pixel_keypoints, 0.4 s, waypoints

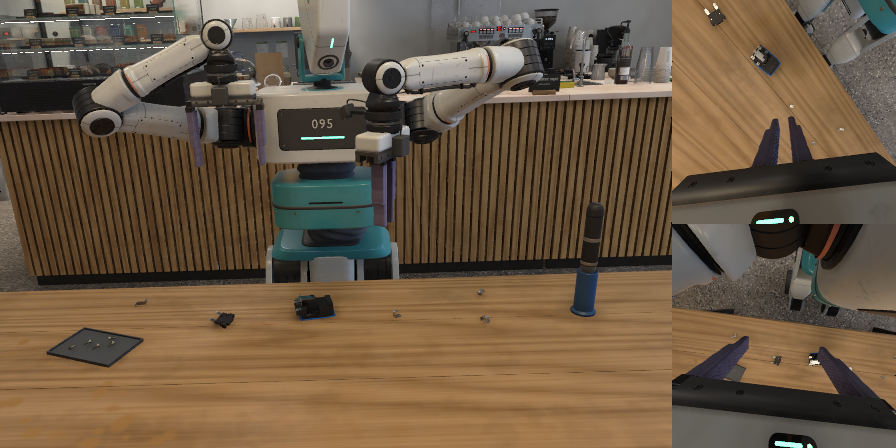R -231 -140 1202, 4 94 33, 100 -3 -3, 128. L 91 -12 1043, 3 94 33, 52 -29 80, 17. Base. Camera 552, -4 -94 -33

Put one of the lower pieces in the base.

R389320500 L553446529554529530554539526 B500500500
